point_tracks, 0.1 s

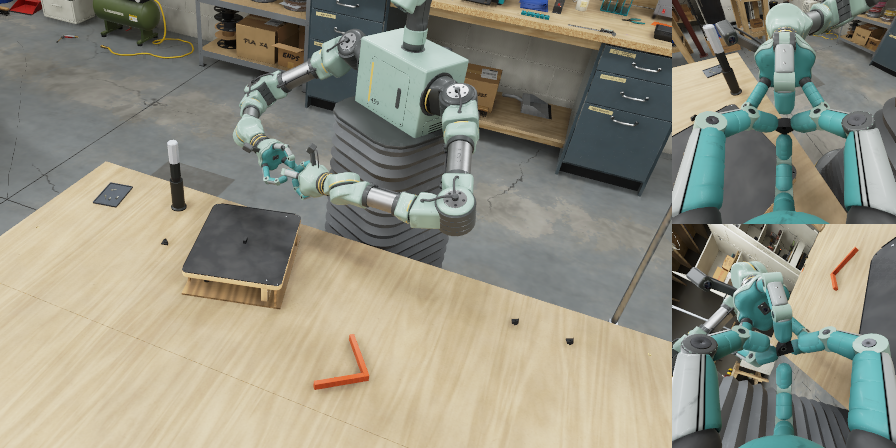R -120 -139 1684, 61 57 -55, -11 75 65, 34, tips 0 -25 133, 21 12 132, -22 13 133. L -122 -138 1686, -61 -21 76, 61 -74 28, 17, tips 0 17 133, 14 -8 132, -15 -8 132. Base. Camera 1162, 8 -79 -61
0: (268.4, 151.4, 1.751)
1: (292.6, 165.3, 1.667)
2: (291.3, 180.8, 1.702)
3: (0.000, -0.025, 0.133)
4: (0.021, 0.012, 0.132)
5: (-0.022, 0.013, 0.133)
10: (316.7, 180.4, 1.594)
11: (295.4, 168.8, 1.691)
12: (287.1, 178.3, 1.680)
13: (0.000, 0.017, 0.133)
14: (0.014, -0.008, 0.132)
15: (-0.015, -0.008, 0.132)
base: (0.000, 0.000, 0.000)

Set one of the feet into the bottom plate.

0: (269.3, 152.0, 1.748)
1: (293.7, 165.8, 1.664)
2: (292.3, 181.4, 1.698)
4: (0.022, 0.013, 0.132)
5: (-0.022, 0.013, 0.132)
10: (316.7, 180.3, 1.595)
11: (293.7, 170.6, 1.689)
12: (288.8, 176.3, 1.683)
13: (0.000, 0.014, 0.130)
14: (0.007, -0.006, 0.129)
15: (-0.005, -0.004, 0.125)
